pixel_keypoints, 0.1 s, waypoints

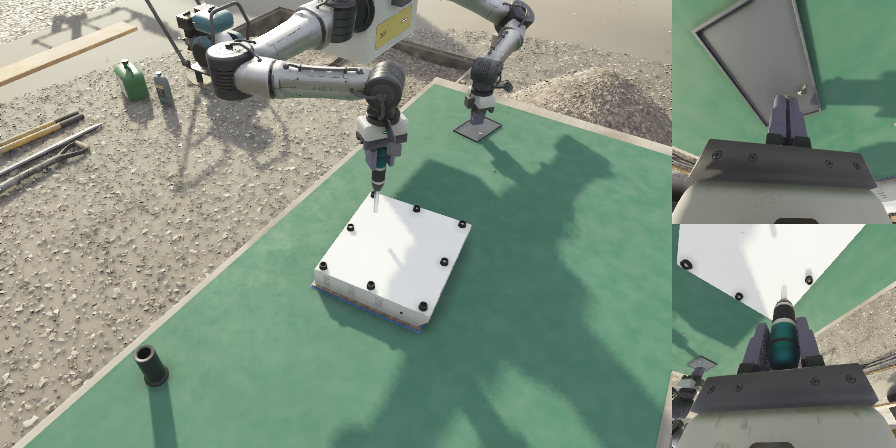R 96 -142 1012, 1 72 70, -94 24 -23, 31. L 466 -343 1527, 6 71 70, 19 68 -71, 2. Base. Camera 878, -1 -71 -70

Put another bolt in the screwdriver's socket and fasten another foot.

R579319505576389504570394506 L637301478641353473641350469 B500500500
